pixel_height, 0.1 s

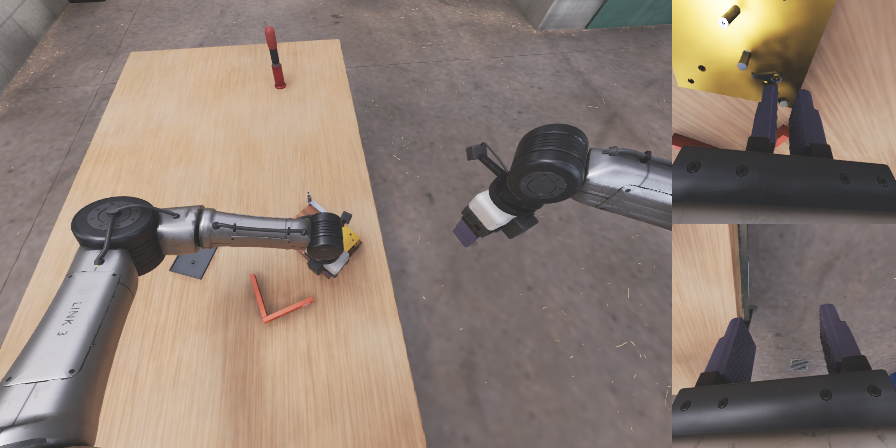R 261 426 217, 0 100 0, 90 0 43, 60. L -23 643 222, 0 100 0, 78 0 -63, 15. Base. Head 2 62. Camera 702, 0 88 47, 100 0 0

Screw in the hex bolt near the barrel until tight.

R478227276500500500500 L326264059500446500500 B500500500 E499500
